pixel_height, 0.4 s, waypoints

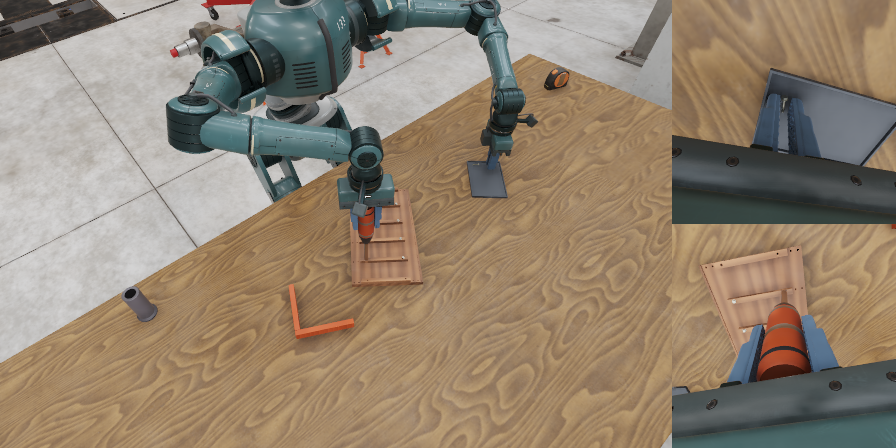R 18 687 578, -1 100 -1, -100 -1 -6, 36. L 400 833 908, 0 100 0, -5 0 -100, 10. Base. Camera 851, -5 76 64, 100 7 0

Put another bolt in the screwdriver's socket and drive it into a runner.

R365223159500500500464 L488163014500500500500 B500500500
